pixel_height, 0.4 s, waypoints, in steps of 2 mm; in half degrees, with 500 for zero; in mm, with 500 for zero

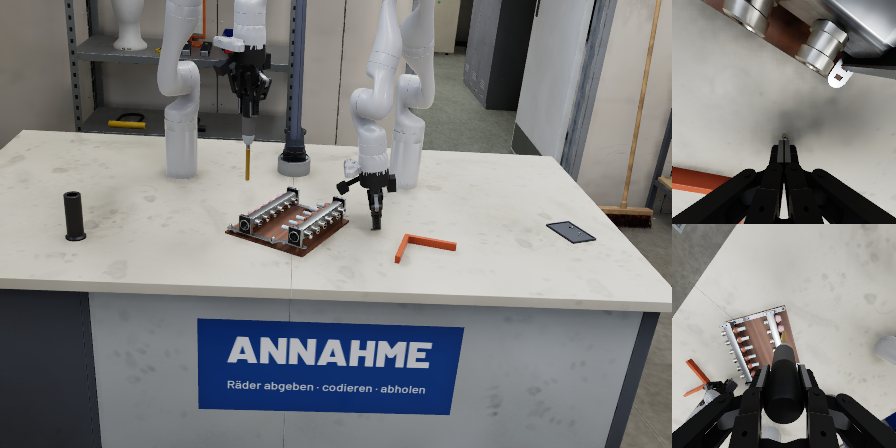R -175 487 1682, 0 100 0, -73 0 68, 31. L 158 776 1701, 14 99 0, -2 0 100, 0. Camera 1566, 3 42 91, 100 -7 0

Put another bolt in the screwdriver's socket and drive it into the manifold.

R248103540500500500469 L376220395500499500500
